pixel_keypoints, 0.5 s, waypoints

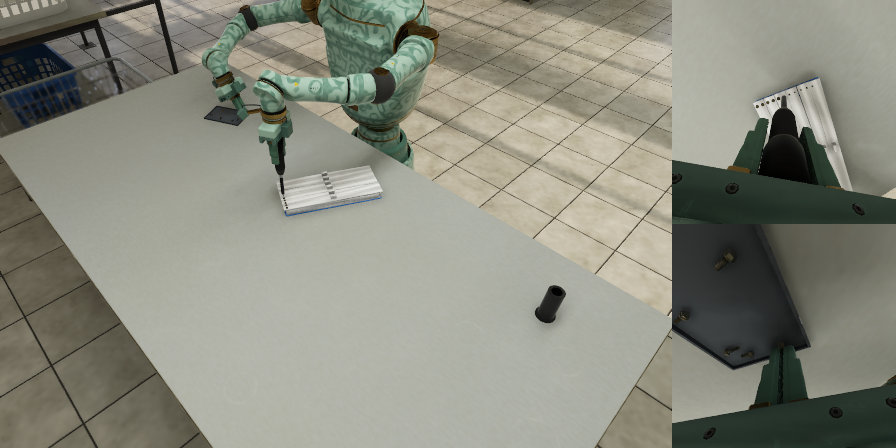R -354 -428 1799, 42 80 44, 50 -61 62, 2. L -163 -194 1332, 1 72 69, 33 -66 68, 34. Base. Camera 965, -1 -72 -70

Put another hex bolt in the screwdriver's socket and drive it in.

R390280478406324485407323481 L439344503446392500439405505 B500500500
